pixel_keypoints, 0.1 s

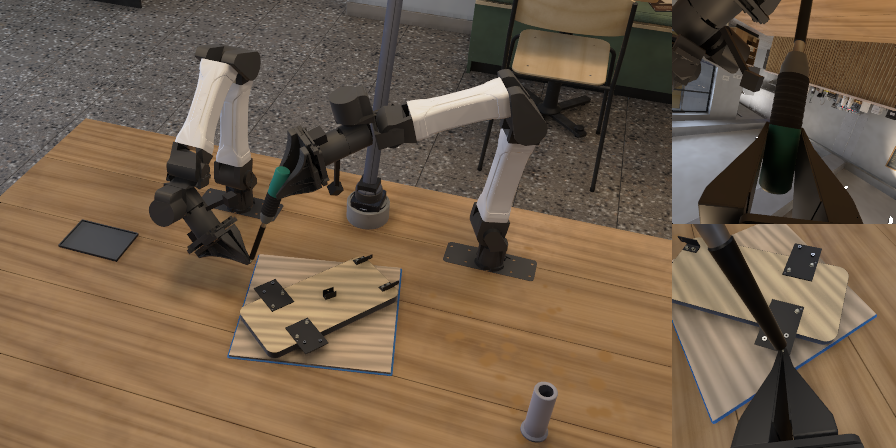R -181 71 1557, 58 81 6, -53 43 -73, 1. L -108 -65 1452, -89 43 -17, 43 65 -63, 30. Camera 1150, 1 -77 -64

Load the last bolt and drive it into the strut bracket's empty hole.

R376479500412549499408554502 L498409501446458503438439499
